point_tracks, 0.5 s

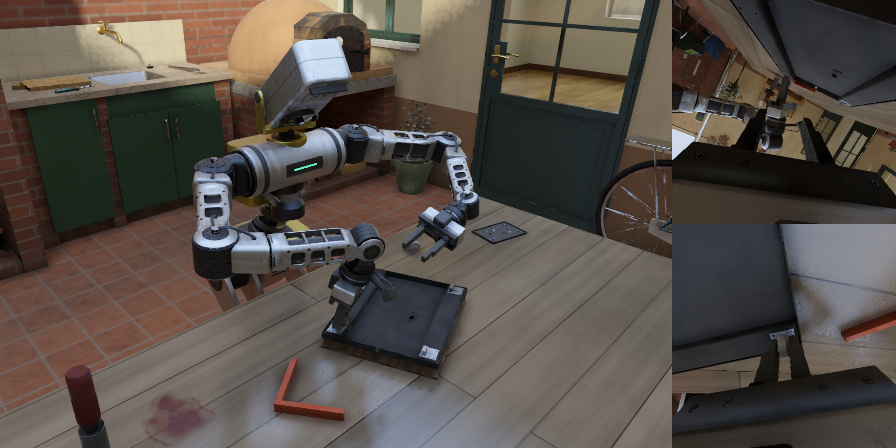R 8 209 1154, -25 83 50, -40 38 -83, 15. L 193 62 1279, -71 53 -47, 71 52 -47, 48. Base. Camera 748, 1 -90 -43
0: (353.5, 276.4, 1.094)
1: (341.8, 315.4, 1.169)
2: (335.6, 323.9, 1.140)
10: (445.6, 222.6, 1.336)
11: (426.4, 256.7, 1.263)
12: (404.4, 241.3, 1.295)
base: (0.000, 0.000, 0.000)

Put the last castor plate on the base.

0: (353.6, 275.3, 1.093)
1: (342.9, 313.1, 1.172)
2: (334.6, 324.3, 1.134)
10: (445.6, 222.6, 1.336)
11: (426.5, 256.8, 1.263)
12: (404.4, 241.4, 1.295)
